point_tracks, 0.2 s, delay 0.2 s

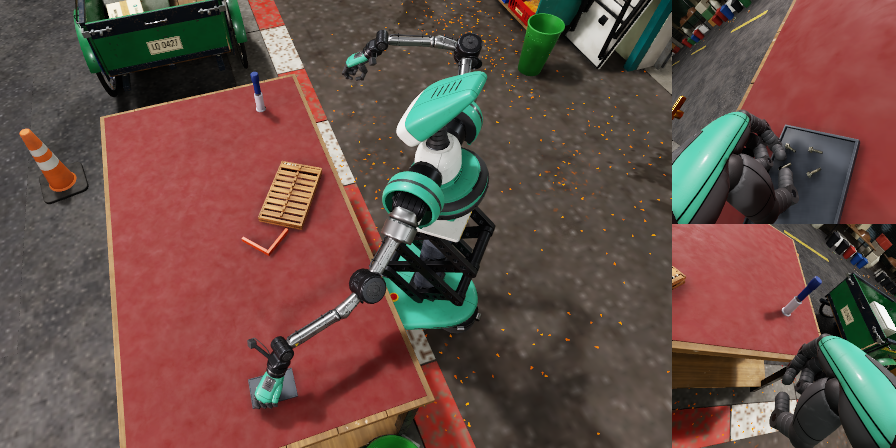R 77 -609 2008, 2 56 83, -98 -17 13, 2, tips 18 34 106, 18 59 108, 6 43 74, -10 40 66, -21 39 59. L -222 560 1533, 0 58 81, 46 -72 52, 2, tips 18 -34 106, 18 -59 108, 7 -43 74, -10 -40 66, -21 -39 59. Base. Camera 1579, -2 -56 -83
0: (353.7, 55.1, 1.909)
1: (355.8, 79.7, 2.006)
2: (350.6, 79.0, 2.009)
3: (0.018, 0.034, 0.106)
4: (0.018, 0.059, 0.108)
5: (0.006, 0.043, 0.074)
6: (-0.010, 0.040, 0.066)
7: (-0.021, 0.039, 0.059)
10: (261.6, 384.8, 1.435)
11: (268.1, 393.0, 1.539)
12: (264.5, 399.2, 1.527)
13: (0.018, -0.034, 0.106)
14: (0.018, -0.059, 0.108)
15: (0.007, -0.043, 0.074)
16: (-0.010, -0.040, 0.066)
17: (-0.021, -0.039, 0.059)
base: (0.000, 0.000, 0.000)

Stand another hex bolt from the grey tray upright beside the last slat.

0: (353.7, 55.1, 1.909)
1: (355.7, 79.7, 2.006)
2: (350.7, 79.0, 2.009)
3: (0.018, 0.035, 0.106)
5: (0.006, 0.043, 0.073)
10: (261.5, 385.0, 1.438)
11: (268.1, 393.1, 1.541)
12: (264.4, 399.4, 1.530)
13: (0.018, -0.034, 0.107)
17: (-0.021, -0.039, 0.060)
